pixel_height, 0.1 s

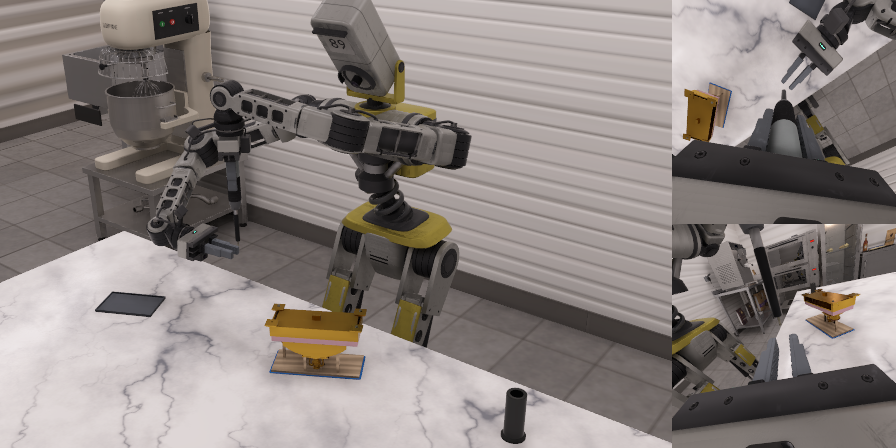R -270 880 1807, 90 9 -43, -43 0 -90, 16. L -251 697 1799, 0 100 -1, -2 1 100, 31. Base. Camera 1031, -1 41 91, 100 2 0

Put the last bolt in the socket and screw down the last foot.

R234254151500494500500 L237185335500494500490 B500500492
